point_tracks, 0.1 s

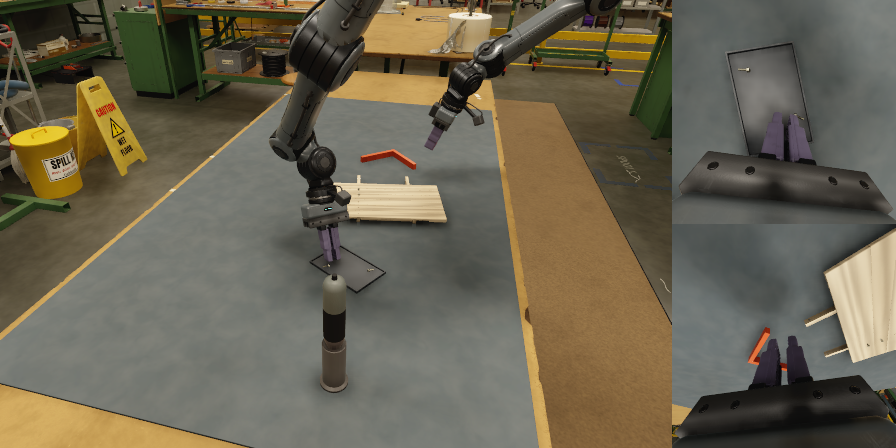R 284 -241 1325, -32 71 62, -41 49 -77, 14. L -9 70 1010, 16 97 16, -92 21 -34, 9. Base. Camera 626, 1 -84 -54
0: (449.3, 107.1, 1.250)
1: (431.5, 140.3, 1.338)
2: (428.7, 144.3, 1.312)
10: (322.2, 201.8, 0.991)
11: (325.1, 255.0, 1.005)
12: (336.8, 252.1, 1.015)
base: (0.000, 0.000, 0.000)

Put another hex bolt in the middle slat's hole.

0: (449.3, 107.1, 1.250)
1: (431.5, 140.4, 1.338)
2: (428.7, 144.3, 1.312)
10: (322.3, 203.0, 0.993)
11: (325.0, 256.1, 1.007)
12: (336.9, 253.1, 1.017)
